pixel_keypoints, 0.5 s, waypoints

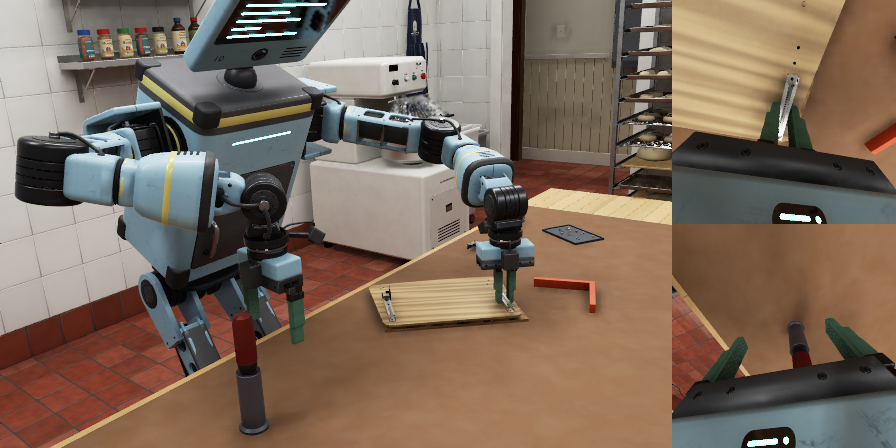R -99 160 1025, 6 95 29, 65 18 -73, 110. L 362 156 1365, 7 96 29, 100 -8 2, 13. Base. Camera 1352, -6 -96 -29

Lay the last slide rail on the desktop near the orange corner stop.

R431542500 L667529499677606500655608499 B500500500
